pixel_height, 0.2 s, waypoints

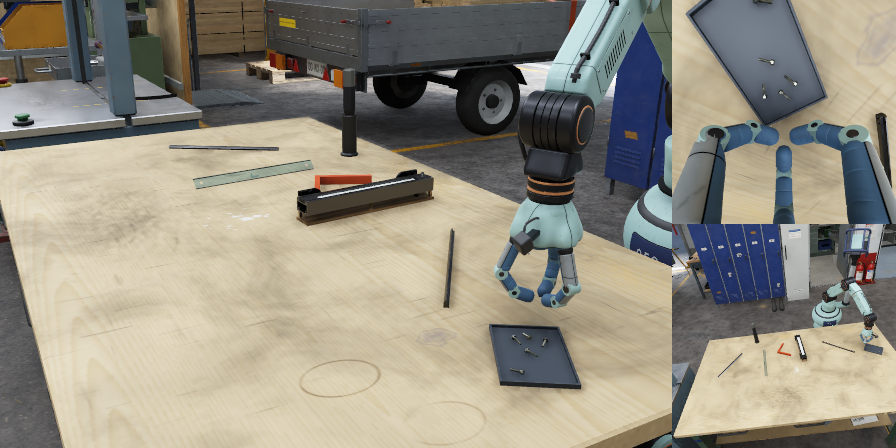R 278 446 906, 0 100 0, -44 0 90, 14, tips 0 -15 133, 14 8 133, -13 7 132. Base. Camera 489, 0 34 94, 100 1 0

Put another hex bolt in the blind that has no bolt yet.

R545311037499484500500t500500500i500500500m499501499 B500500500
